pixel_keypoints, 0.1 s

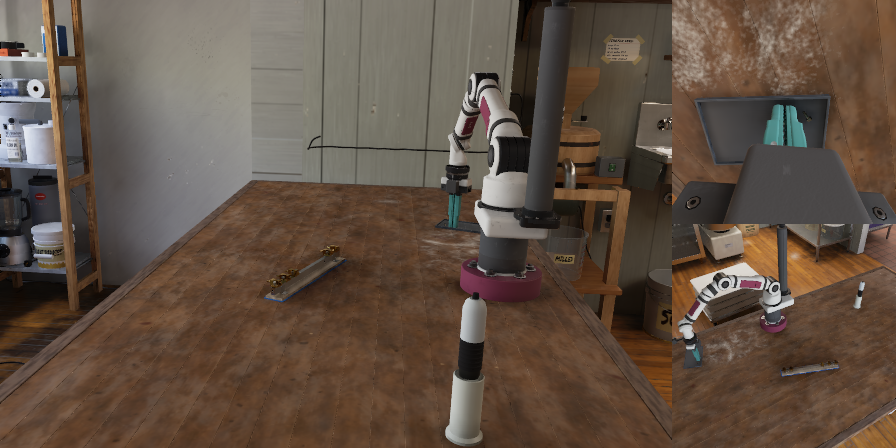R 349 -2 1842, -2 97 25, -84 -15 51, 2. Camera 470, 2 -97 -25

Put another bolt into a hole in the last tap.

R619438500621498499610497501
